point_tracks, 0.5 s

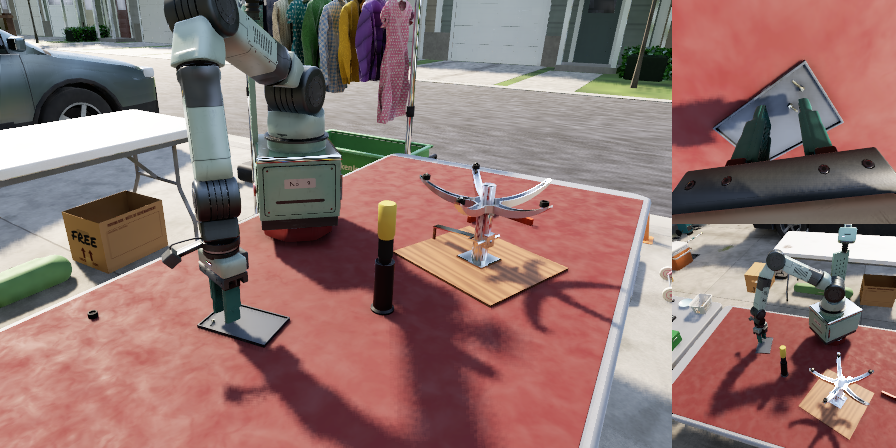R -207 162 910, -1 92 39, -65 -30 69, 34. Camera 548, 1 -92 -40
0: (220.3, 251.8, 0.863)
1: (232.7, 315.2, 0.891)
2: (218.5, 302.9, 0.929)

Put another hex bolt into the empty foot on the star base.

0: (217.1, 251.3, 0.860)
1: (234.0, 312.5, 0.895)
2: (211.3, 304.8, 0.918)
